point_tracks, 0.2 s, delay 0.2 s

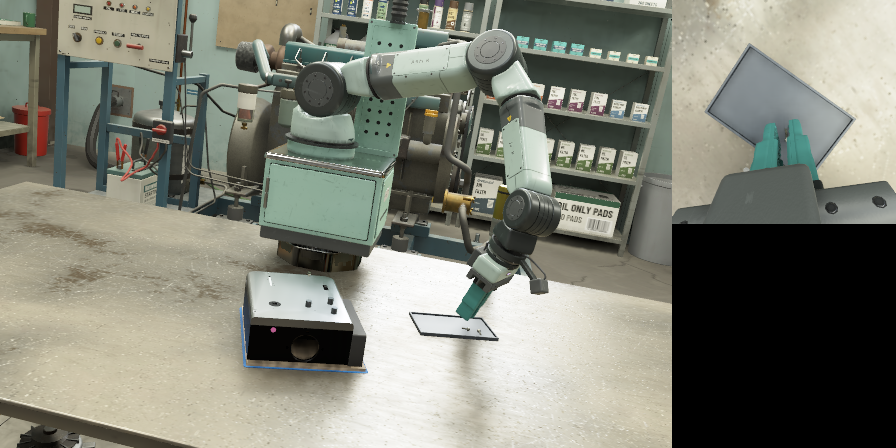R 243 159 1321, -41 80 44, 60 -13 79, 12. Camera 501, 14 -96 -26
0: (499.9, 258.6, 1.268)
1: (462.7, 310.8, 1.309)
2: (470.5, 307.0, 1.334)

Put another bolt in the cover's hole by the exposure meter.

0: (500.2, 258.0, 1.267)
1: (462.5, 309.8, 1.308)
2: (470.3, 306.0, 1.333)
